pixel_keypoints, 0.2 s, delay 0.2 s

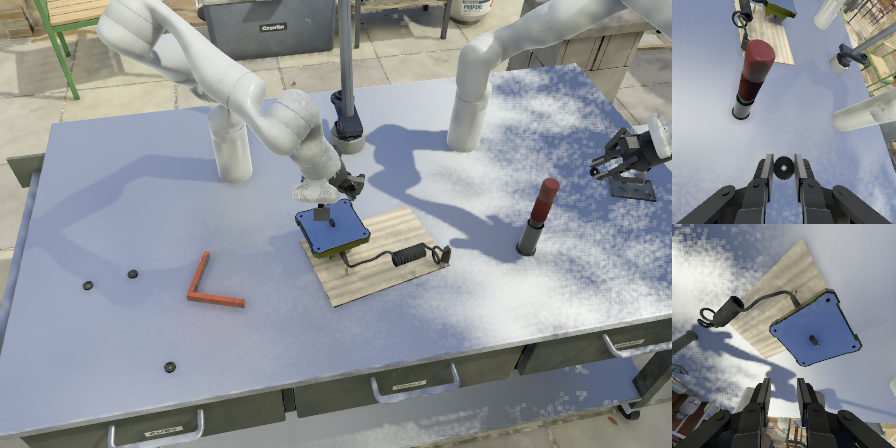R 13 -65 1173, 29 31 91, -95 -5 32, 28. L 594 -125 1253, -58 30 75, -15 -95 27, 22. Camera 1064, 0 -67 -74

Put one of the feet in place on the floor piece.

R481419476523447465500441478 L796362480735379465739402473
